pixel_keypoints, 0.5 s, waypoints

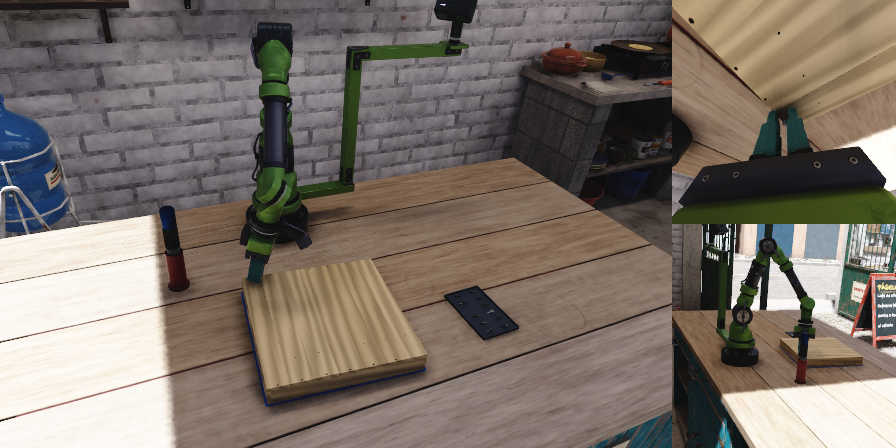R -179 110 1083, -25 80 55, -11 54 -83, 14. Camera 751, 5 -84 -55

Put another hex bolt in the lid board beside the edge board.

R429506496422562496418576496
